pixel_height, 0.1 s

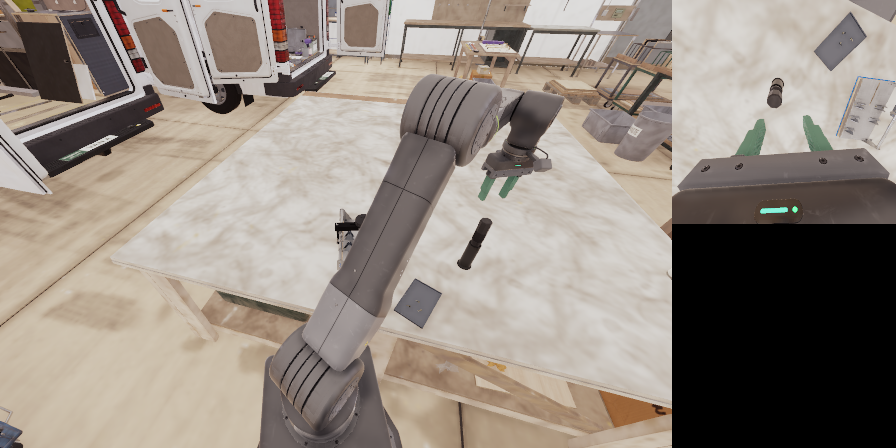R 438 425 577, -1 100 2, -99 0 -17, 54. Base. Camera 735, 0 68 73, 100 0 0

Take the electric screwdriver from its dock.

R496202282499515499500 B500500500
